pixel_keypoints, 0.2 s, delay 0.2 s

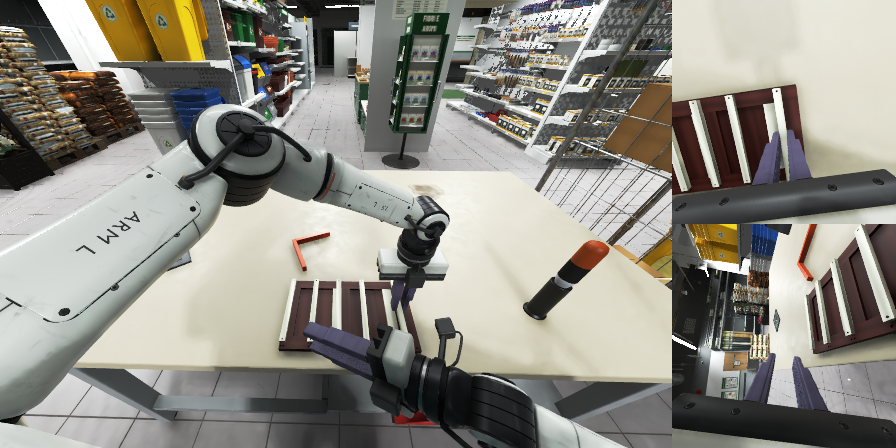R -35 199 393, -84 -5 54, 24 86 44, 30. L 152 194 545, 0 79 61, 100 1 -1, 12. Base. Head 16 38. Camera 526, 0 -79 -61

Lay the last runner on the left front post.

R544709500 L571571506565620505557619505 B500500500
